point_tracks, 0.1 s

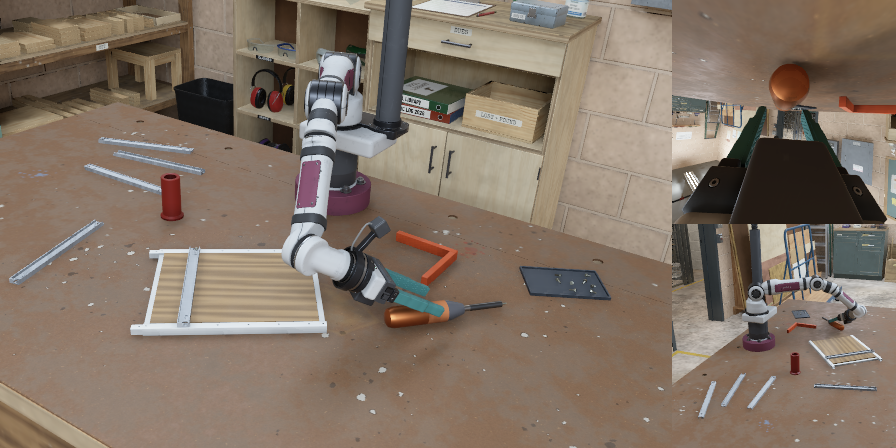R 153 125 1183, 82 34 46, -28 -46 84, 51. Camera 690, 6 -89 -46
0: (369.7, 276.2, 1.127)
1: (436.0, 310.5, 1.153)
2: (419.0, 287.0, 1.213)

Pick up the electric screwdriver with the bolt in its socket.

0: (368.8, 285.7, 1.136)
1: (434.4, 319.3, 1.161)
2: (418.1, 296.1, 1.220)
